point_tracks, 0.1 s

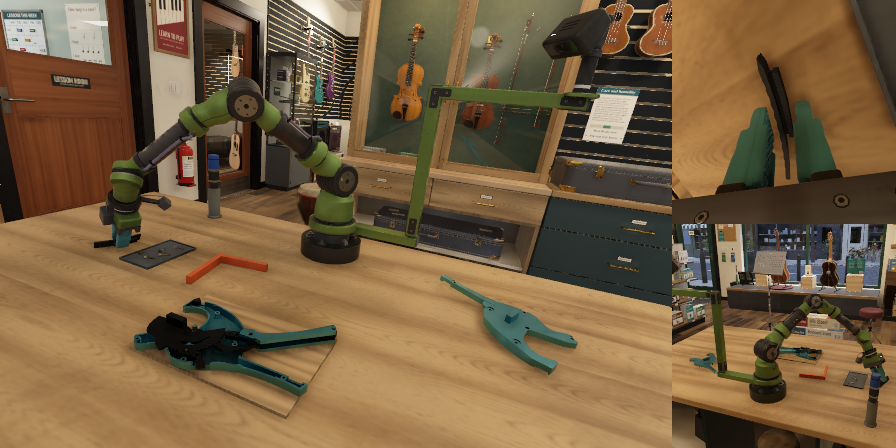R -557 38 886, -45 67 60, 57 72 -38, 20. Camera 388, 9 -94 -31
0: (123.3, 205.4, 0.815)
1: (117.0, 232.0, 0.894)
2: (122.2, 243.6, 0.878)

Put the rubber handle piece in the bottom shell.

0: (123.3, 205.3, 0.814)
1: (117.5, 233.1, 0.892)
2: (121.7, 242.4, 0.880)
